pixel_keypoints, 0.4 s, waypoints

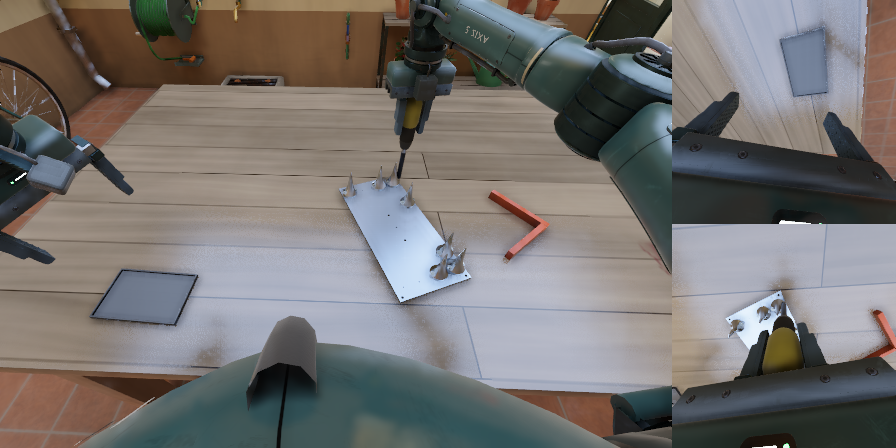R 149 -198 602, 0 66 76, 99 -10 9, 35. L -326 -8 379, -4 45 89, -54 74 -40, 110. Base. Camera 477, 0 -66 -75

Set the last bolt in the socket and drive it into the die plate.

R583266507567358509576357504 L157399502 B500500500
